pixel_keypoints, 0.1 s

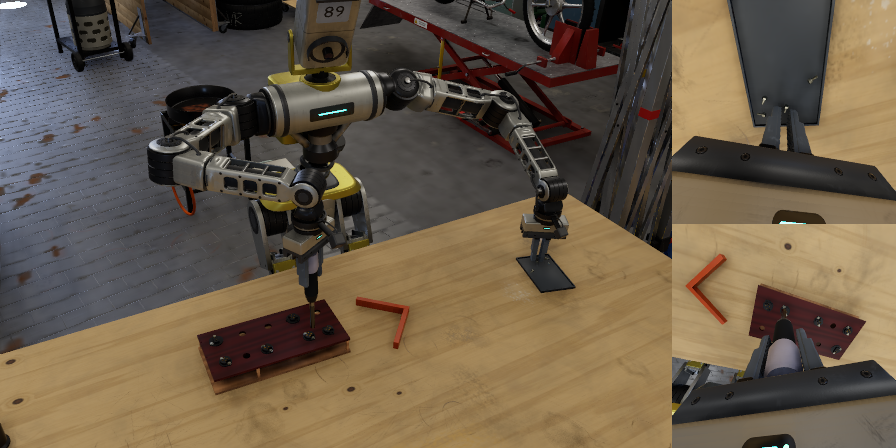R -53 106 1319, 0 83 56, -58 45 -68, 34. L 544 86 1720, 0 83 55, -100 -4 5, 10. Base. Camera 1794, 0 -84 -55

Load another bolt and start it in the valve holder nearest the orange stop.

R471499500479563497467580502 L707486498692541498706542498 B500500500
